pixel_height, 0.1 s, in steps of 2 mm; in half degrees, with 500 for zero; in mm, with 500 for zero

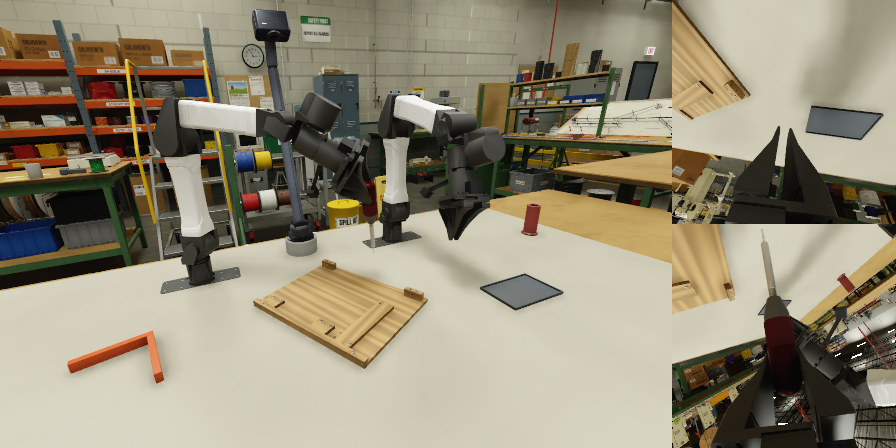R 65 172 678, 85 53 -5, 28 -36 89, 35. L 262 275 670, -1 93 -37, 98 9 20, 11. Camera 1161, -2 33 94, 100 5 0

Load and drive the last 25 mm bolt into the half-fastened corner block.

R354192495487500505490 L458228448506485494500
